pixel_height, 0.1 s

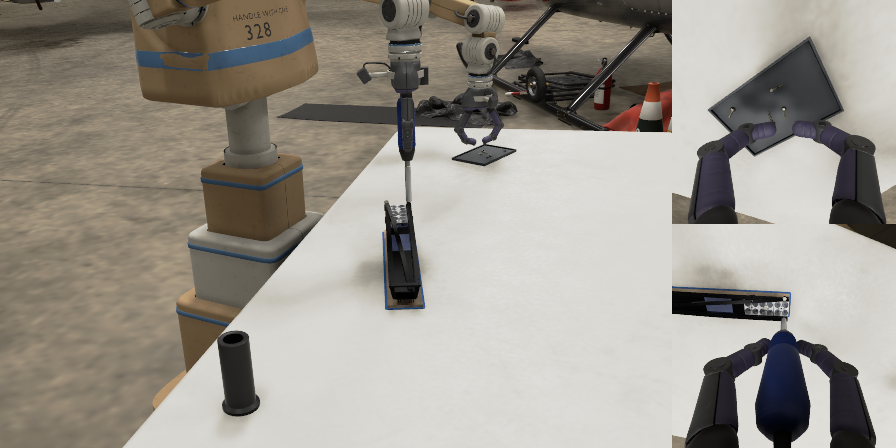R 110 374 1342, 0 100 -4, 4 4 100, 26, tips 0 -22 146, 0 20 146. L 331 530 1824, 0 100 0, -96 0 -28, 16, tips 0 17 130, 0 -16 131. Base. Camera 558, -2 37 93, 100 6 0

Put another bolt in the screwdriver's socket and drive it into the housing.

R406141182500500500485t500516494i500476490 L478144028500500500499t500500500i500500500
